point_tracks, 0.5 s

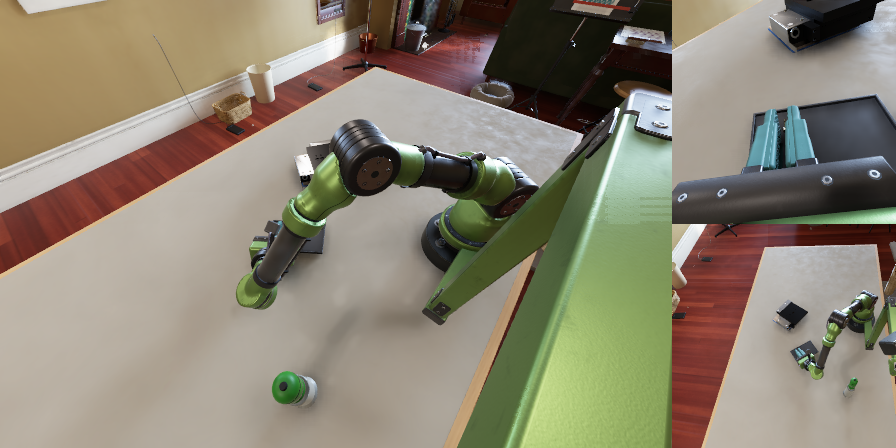R -138 11 630, 4 -53 85, 100 4 -2, 11. Camera 537, 0 -59 -81
0: (270.3, 256.3, 0.528)
1: (276.9, 226.8, 0.630)
2: (288.4, 227.3, 0.630)

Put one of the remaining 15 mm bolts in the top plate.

0: (270.6, 256.9, 0.530)
1: (277.0, 227.4, 0.632)
2: (288.5, 227.8, 0.632)
